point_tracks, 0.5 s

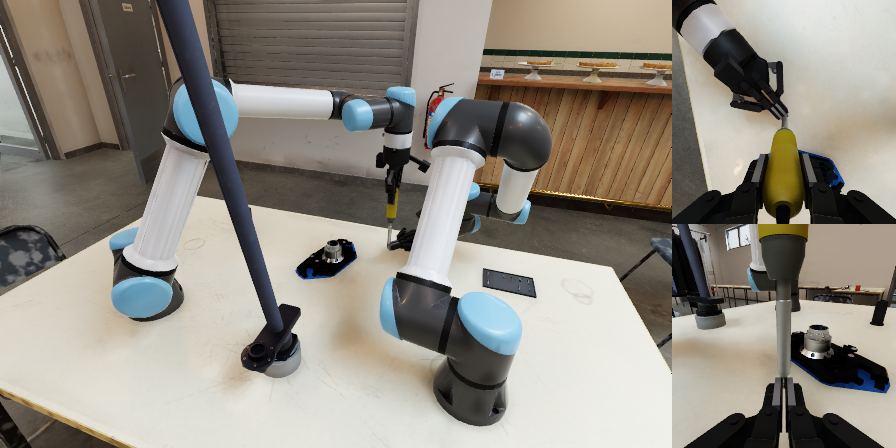R 191 68 1149, -94 27 -20, -31 -46 84, 2. L 169 -88 1055, 0 87 49, -36 46 -81, 29. Camera 682, 1 -88 -48
0: (427.2, 233.7, 1.173)
1: (395.6, 245.8, 1.140)
2: (392.5, 242.3, 1.158)
10: (395.3, 154.3, 0.996)
11: (390.1, 196.7, 1.035)
12: (393.9, 190.3, 1.075)

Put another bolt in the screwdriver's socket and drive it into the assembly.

0: (427.2, 233.7, 1.173)
1: (395.5, 245.6, 1.140)
2: (392.6, 242.3, 1.158)
10: (395.3, 153.9, 0.997)
11: (387.9, 195.0, 1.044)
12: (396.6, 191.2, 1.067)
